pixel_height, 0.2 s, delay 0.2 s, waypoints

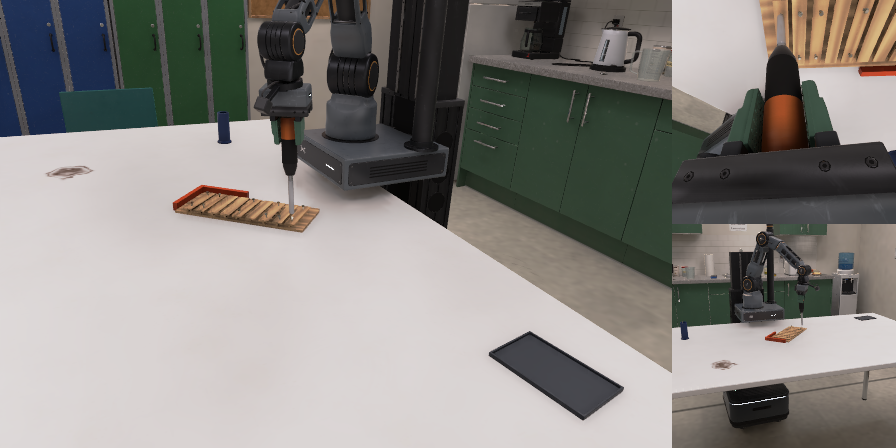R -88 266 1027, 6 99 10, -99 5 15, 33. Base. Camera 469, 1 41 91, 100 -3 0

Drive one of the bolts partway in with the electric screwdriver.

R288138195499497499467 B500500500
